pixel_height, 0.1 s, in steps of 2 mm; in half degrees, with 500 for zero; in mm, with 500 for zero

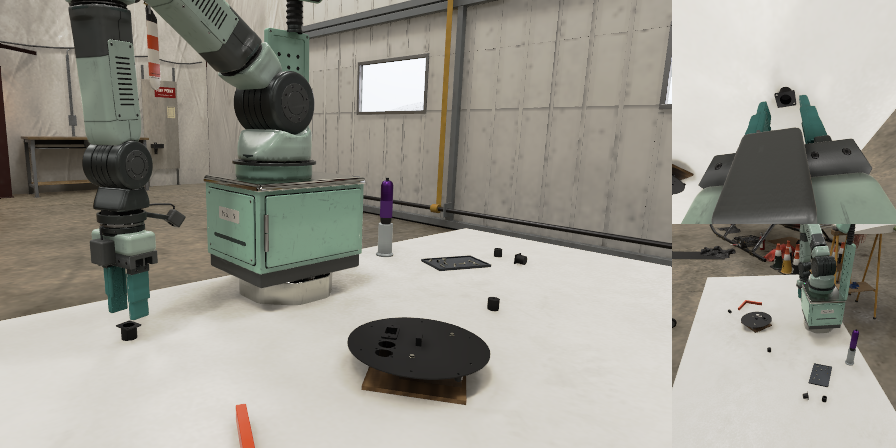R -322 278 730, 0 100 0, -84 1 54, 43. Camera 1091, 0 19 98, 100 -2 0

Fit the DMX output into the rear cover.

R127307405500501500500
